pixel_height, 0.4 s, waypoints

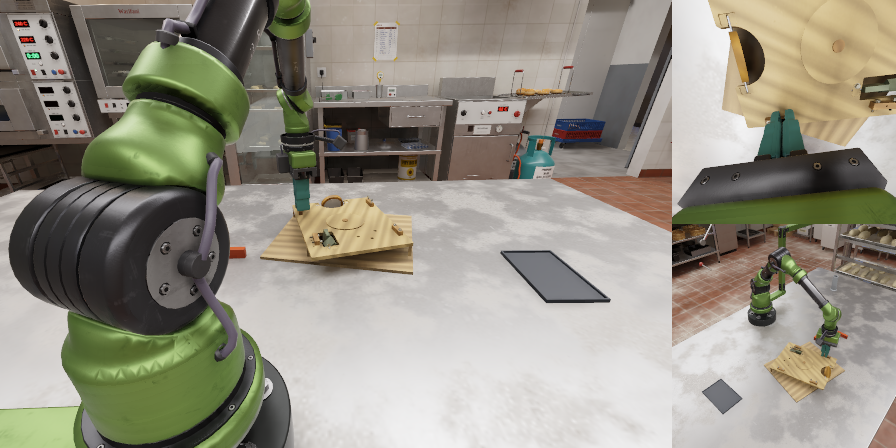R -79 254 649, 0 100 0, 32 0 -95, 6. Camera 314, -1 43 90, 100 1 0

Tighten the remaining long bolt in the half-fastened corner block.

R301204059500571500501
